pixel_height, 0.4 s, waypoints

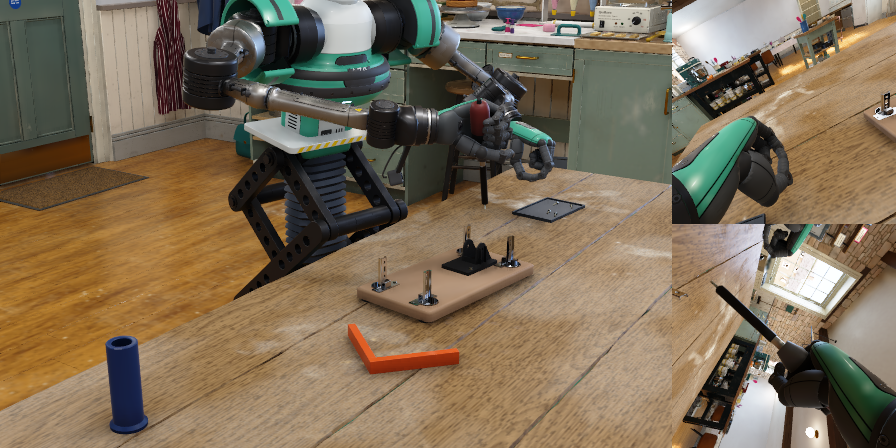R 290 343 1447, 82 23 -53, 57 -17 80, 0, tips 36 62 103, 20 36 70, 5 35 71, -9 31 68, -22 29 67. L 390 487 1752, 5 94 -35, -76 26 59, 0, tips 17 -42 106, 19 -51 107, 7 -45 63, -10 -43 56, -22 -42 51. Base. Camera 594, 0 31 95, 100 1 0

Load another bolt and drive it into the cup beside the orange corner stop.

R493150260479504509500t499503499i501510489m500506483r499508478l500510478 L535183104530518493501t504480485i504518486m500500501r500500500l500500500 B500500500
